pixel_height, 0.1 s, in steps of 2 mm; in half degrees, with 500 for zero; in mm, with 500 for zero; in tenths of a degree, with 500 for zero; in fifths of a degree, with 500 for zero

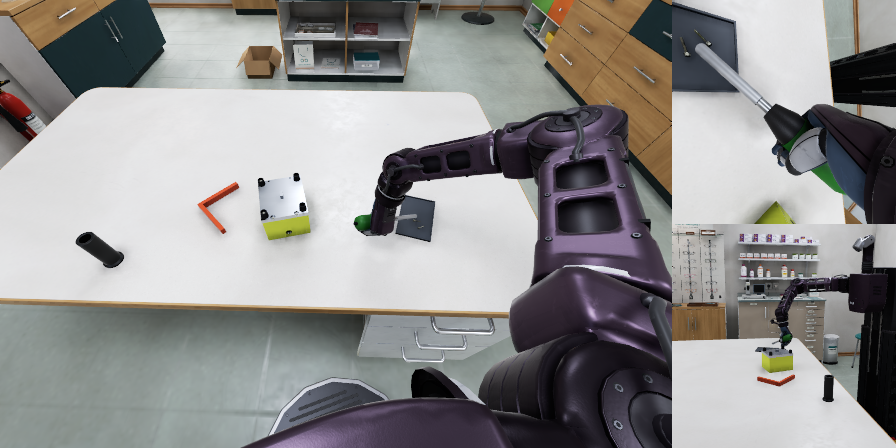R 82 567 410, -48 78 40, 25 56 -79, 0, tips 12 38 99, 17 36 103, 5 27 99, -10 38 102, -25 41 91. Base. Head -18 54. Camera 1394, 0 81 59, 100 0 0

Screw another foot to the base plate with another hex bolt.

R368224411500500500500t508524487i497473479m501498498r500501500l501496499 B500500500
